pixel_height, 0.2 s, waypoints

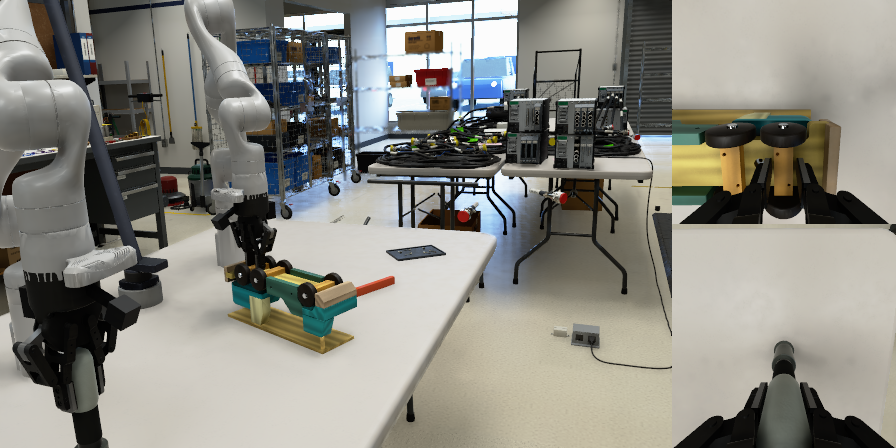R -313 334 636, 0 100 0, -40 0 -92, 35. L -192 376 1253, 0 100 0, -72 0 69, 26. Camera 509, -1 24 97, 100 4 0

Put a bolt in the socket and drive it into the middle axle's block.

R079382176500500500490 L254248153500500500500
